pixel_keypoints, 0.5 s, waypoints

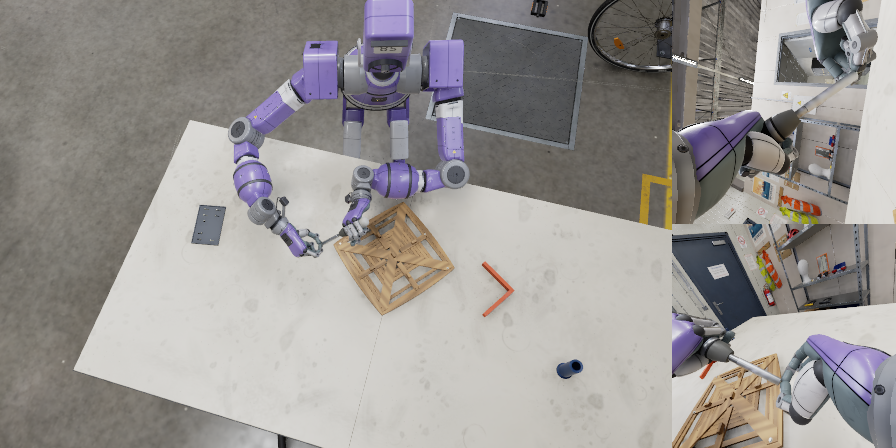R -43 66 1685, 83 9 55, 16 90 -40, 0, tips 17 41 106, 19 54 107, 7 45 65, -10 42 58. L 81 64 1591, 38 92 -7, 63 -20 76, 0, tips 35 -63 103, 20 -37 69, 6 -35 68, -9 -33 62. Base. Camera 1689, -3 -40 -92

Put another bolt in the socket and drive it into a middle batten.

R454525499t501503498i500498499m500500500r500500500 L511475500527529500524531500t499499500i501490488m499491491r500492491 B500500500
